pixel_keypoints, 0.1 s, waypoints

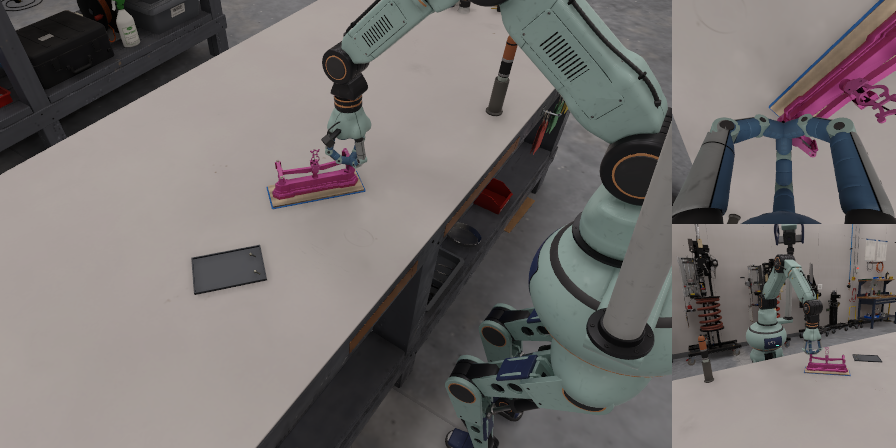R 35 -140 1171, 6 73 68, -50 -57 65, 0, tips 0 -6 132, 5 2 132, -5 3 131. Base. Camera 836, -1 -69 -73

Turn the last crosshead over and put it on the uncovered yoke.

R512342500516413501512405501t500503498i496499498m503498498 B500500500
